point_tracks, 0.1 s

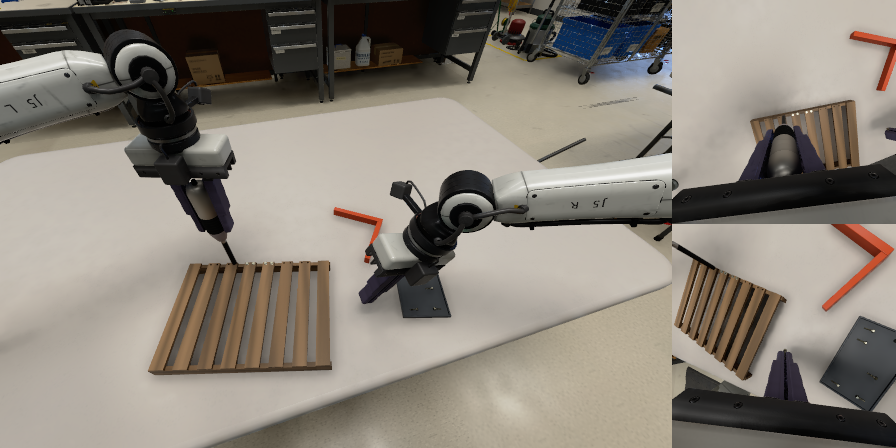R 61 134 511, -39 63 68, 87 1 49, 2. L -221 -1 496, 0 69 73, 100 2 -2, 36. Base. Head 1 48. Camera 532, 0 -67 -74
0: (402.6, 259.9, 0.430)
1: (362.4, 294.7, 0.506)
2: (371.9, 293.3, 0.516)
10: (188.4, 167.2, 0.409)
11: (229.2, 222.6, 0.495)
12: (198.8, 222.0, 0.496)
base: (0.000, 0.000, 0.000)
head: (0.023, 0.839)

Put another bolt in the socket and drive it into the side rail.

0: (396.6, 265.8, 0.423)
1: (354.1, 300.3, 0.496)
2: (361.6, 296.4, 0.509)
10: (189.3, 169.4, 0.411)
11: (227.1, 224.1, 0.498)
12: (202.2, 223.6, 0.499)
